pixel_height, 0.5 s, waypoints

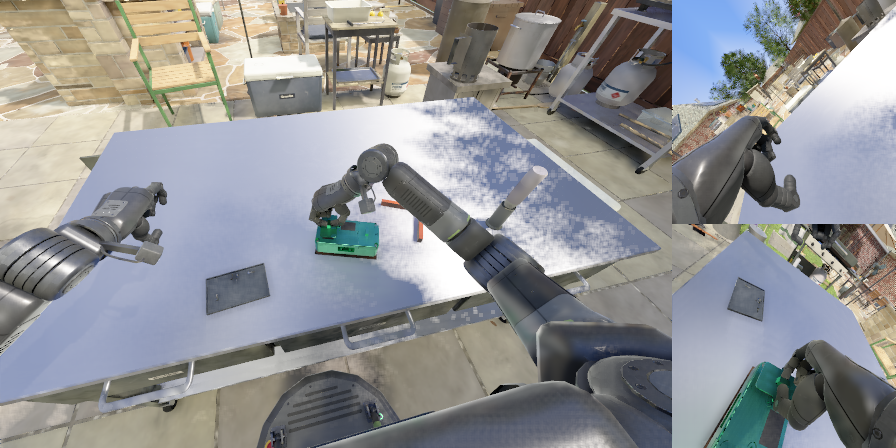R -13 512 407, 1 100 -2, -100 1 9, 0, tips 17 34 107, 19 54 108, 6 44 67, -10 41 60, -22 40 54. L -360 404 337, -10 88 45, -2 46 -89, 32, tips 16 -14 109, 16 -79 109, 6 -44 74, -10 -40 66, -22 -39 59. Base. Head -13 48. Camera 591, 1 78 63, 100 -1 0

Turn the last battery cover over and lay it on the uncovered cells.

R327229058497503501500t500503499i500497499m500500500r500500500l500500501 L162217187500500500499t500500500i500500500m500500500r500500500l500500500 B500500500
